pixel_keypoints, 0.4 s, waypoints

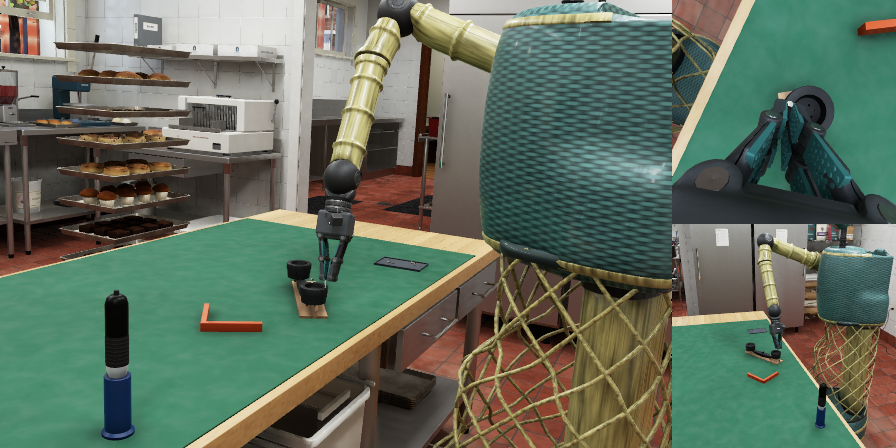R -17 118 1579, -13 99 -7, -95 -11 28, 6. Base. Camera 523, 5 -98 -20

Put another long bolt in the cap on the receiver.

R500501506496576502489574501 B500500500
